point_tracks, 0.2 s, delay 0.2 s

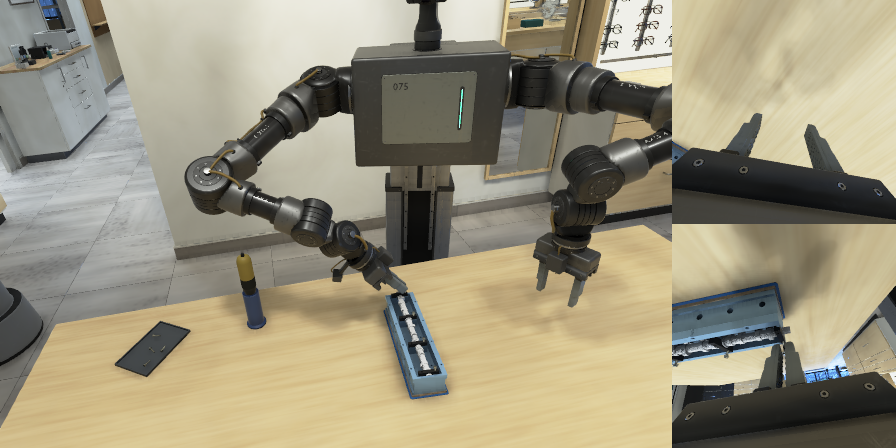R 156 149 1042, 72 56 42, -14 -48 87, 6. L 475 147 931, 7 86 50, 60 37 -71, 60. Base. Camera 744, -7 -86 -51
0: (365.5, 259.1, 0.992)
1: (401.2, 288.3, 1.031)
2: (398.3, 281.8, 1.054)
10: (567.3, 244.7, 0.870)
11: (574.3, 300.7, 0.902)
12: (538.5, 282.6, 0.959)
base: (0.000, 0.000, 0.000)

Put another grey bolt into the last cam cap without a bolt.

0: (365.4, 257.0, 0.987)
1: (400.8, 285.7, 1.030)
2: (398.5, 280.7, 1.047)
10: (567.3, 244.8, 0.870)
11: (574.3, 300.8, 0.902)
12: (538.5, 282.7, 0.959)
